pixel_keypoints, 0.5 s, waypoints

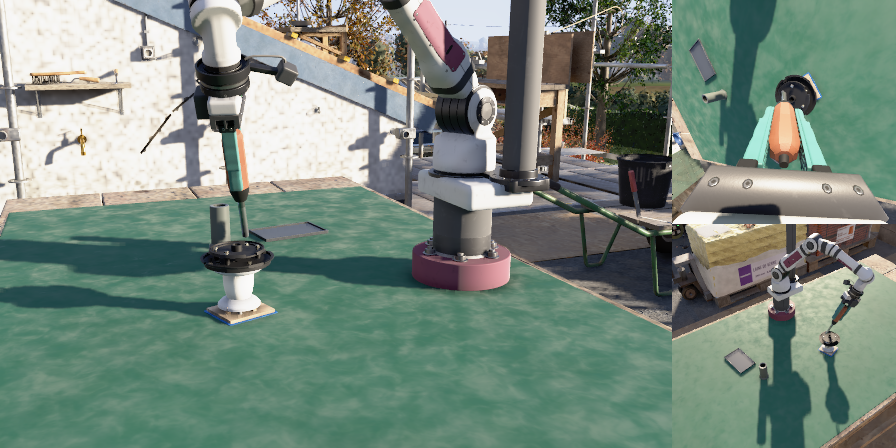R -140 -71 1003, 2 78 63, 1 63 -78, 29. Camera 391, -1 -97 -24

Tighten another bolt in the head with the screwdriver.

R403284538407404502412410525
